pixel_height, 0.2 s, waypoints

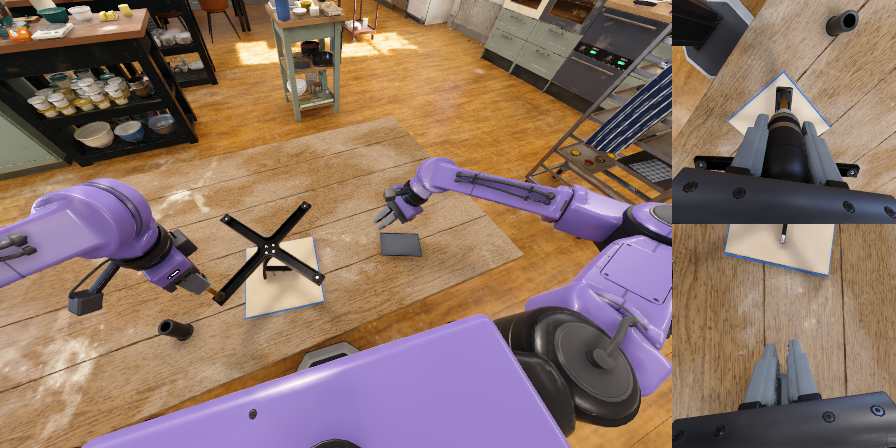R 133 550 377, -48 88 -4, -49 -23 84, 13. L -275 419 154, 0 100 1, -78 -1 63, 34. Base. Camera 744, 0 83 56, 100 0 0

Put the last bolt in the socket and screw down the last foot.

R395211220508485480500 L194279322500501500466 B500500500
